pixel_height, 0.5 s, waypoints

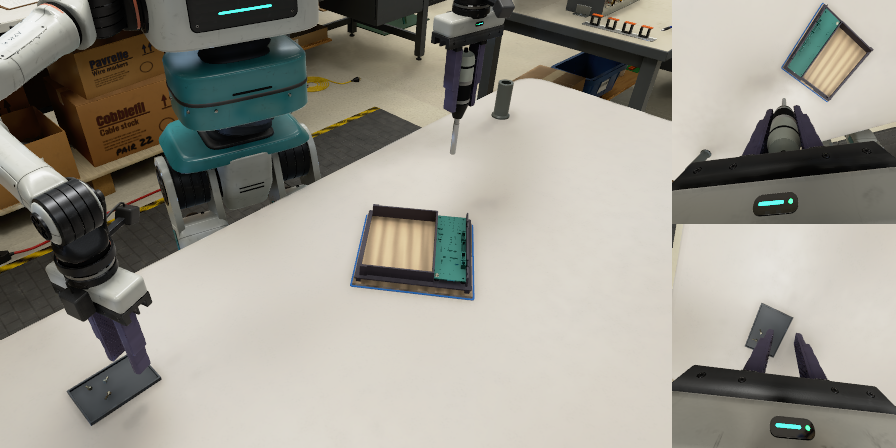R -306 643 534, 2 100 2, 87 -1 -48, 39. L 228 477 1000, 0 100 -1, -84 0 -54, 37. Base. Camera 718, -1 61 79, 100 1 0

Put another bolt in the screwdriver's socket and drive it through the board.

R093382049498499502500 L459100242500500500484
